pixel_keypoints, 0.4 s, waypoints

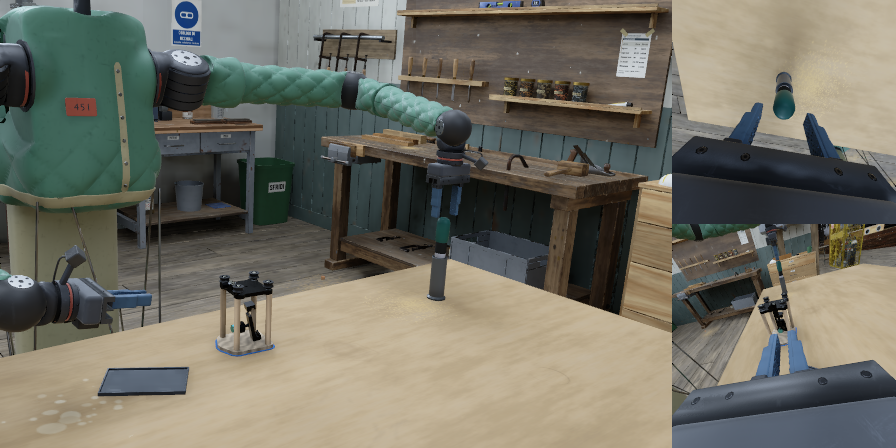R -343 131 1186, 75 3 67, 64 22 -73, 12. L 272 -32 1681, -6 97 23, -77 10 -63, 58. Camera 1344, 5 -97 -24

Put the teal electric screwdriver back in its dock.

R238613500302605500310613500 L613393496598466496618462496
